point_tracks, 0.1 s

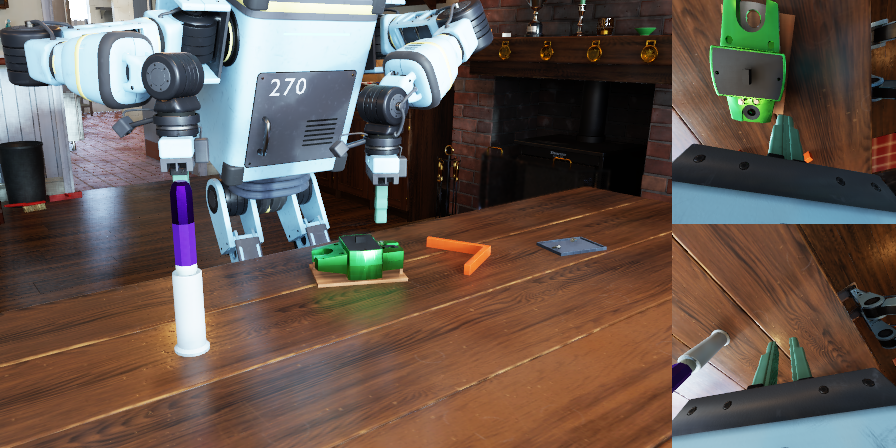R -242 -22 993, 1 96 28, -16 -27 95, 17. L 84 -15 1184, 0 96 28, -7 -28 96, 0. Base. Camera 405, 0 -96 -28
0: (176.9, 133.8, 0.960)
1: (181.7, 212.4, 0.975)
2: (183.4, 206.6, 1.010)
10: (380.8, 152.3, 1.151)
11: (378.8, 213.7, 1.194)
12: (380.3, 216.5, 1.175)
base: (0.000, 0.000, 0.000)

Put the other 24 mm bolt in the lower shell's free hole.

10: (380.8, 155.1, 1.152)
11: (378.8, 216.4, 1.195)
12: (380.3, 219.2, 1.175)
